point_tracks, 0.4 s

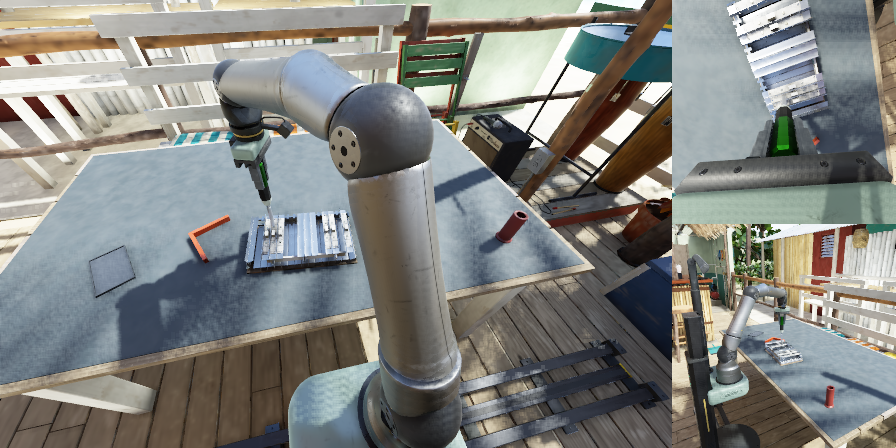R -187 -110 629, 0 67 74, -12 73 -67, 27. Base. Camera 630, 0 -67 -74
0: (248.8, 134.6, 0.540)
1: (263.7, 173.5, 0.645)
2: (257.7, 185.0, 0.613)
base: (0.000, 0.000, 0.000)

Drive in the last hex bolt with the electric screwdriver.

0: (249.5, 136.3, 0.543)
1: (262.5, 177.9, 0.639)
2: (260.0, 182.8, 0.625)
